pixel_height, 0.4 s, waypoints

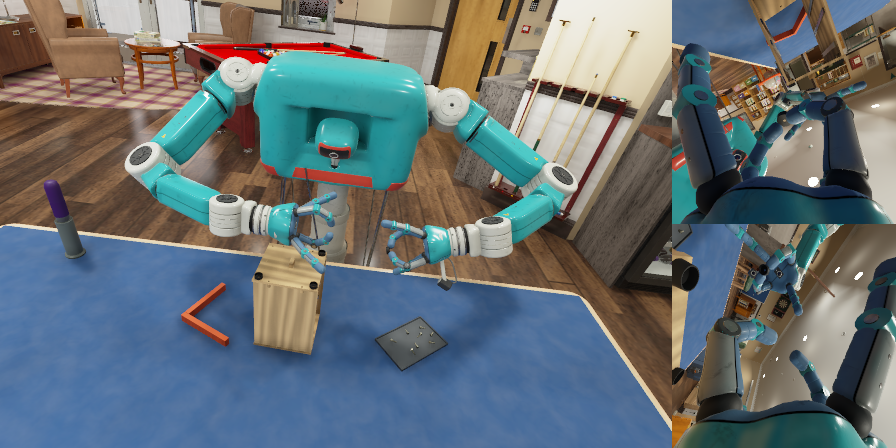R 40 415 603, 100 0 -8, -2 -96 -26, 24, tips 0 -19 111, 96 0 109, 0 18 111, -96 0 109. L 164 473 629, -94 33 9, 1 28 -96, 11, tips 0 13 111, 88 0 115, 0 -11 112, -88 0 114. Base. Camera 695, 6 55 83, 99 -11 0

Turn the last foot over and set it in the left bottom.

R332229281500500500501t500500500i500500500m500500500r500500500 L355236267500500531489t500499499i501500500m500503498r500500500 B500500500
